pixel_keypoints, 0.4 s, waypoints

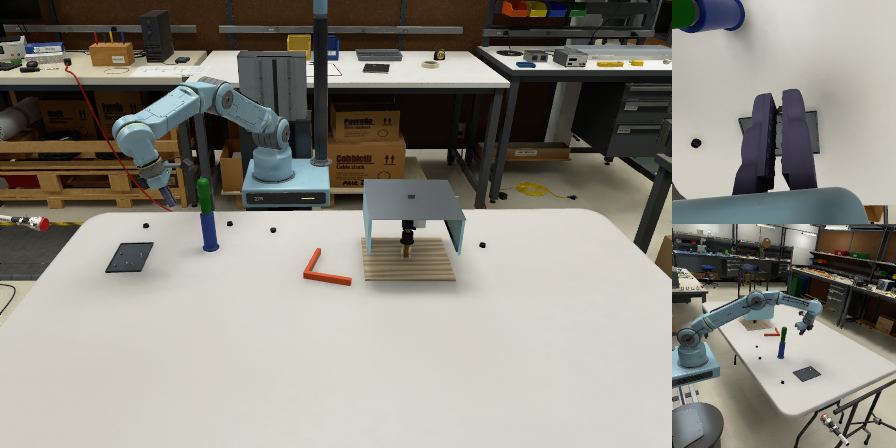R -434 -60 1348, 31 81 51, 13 49 -86, 6. Base. Camera 811, 1 -87 -49

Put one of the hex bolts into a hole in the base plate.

R350385484380440475379444480
